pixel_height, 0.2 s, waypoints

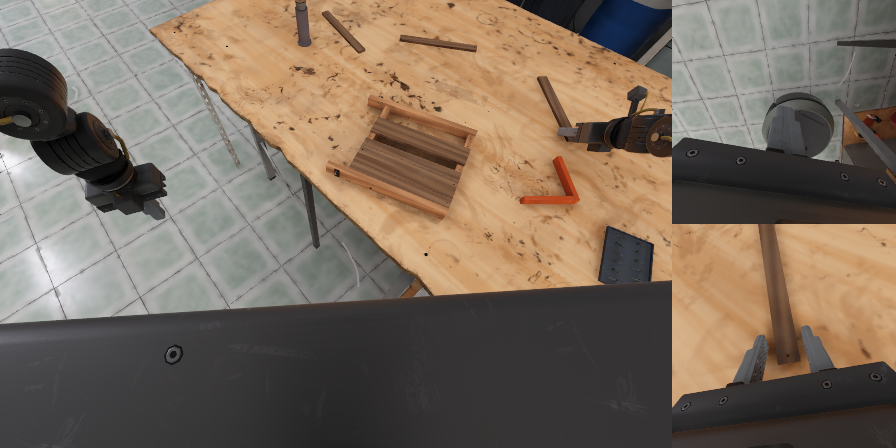R 644 597 570, -2 71 71, 100 0 2, 43. L -370 530 283, 0 100 -1, 94 0 33, 0. Base. Camera 613, 0 90 44, 100 0 0

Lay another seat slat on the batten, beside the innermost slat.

R571131016500500500500 L157212083 B500500500
